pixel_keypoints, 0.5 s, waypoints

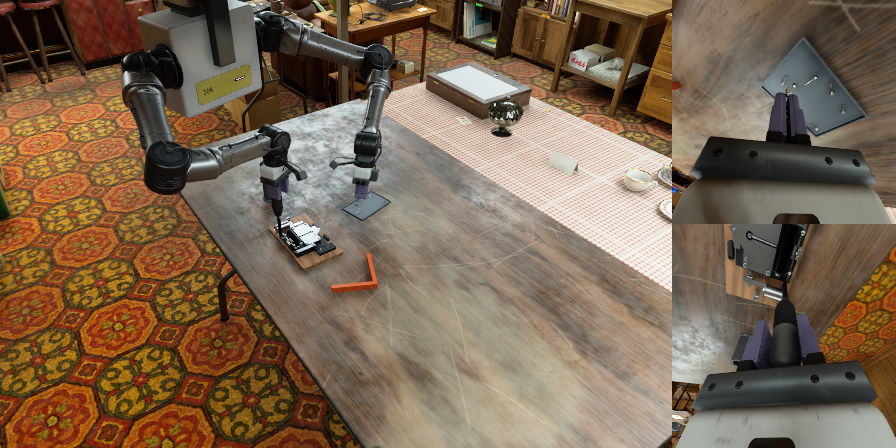R -172 -98 1588, 2 79 62, -48 55 -69, 32. L 84 -98 1768, -9 91 41, 23 -38 89, 2. Base. Camera 1083, -2 -79 -62

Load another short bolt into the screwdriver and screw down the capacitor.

R439400502444449495440454509 L536411502516457486516458490 B500500500
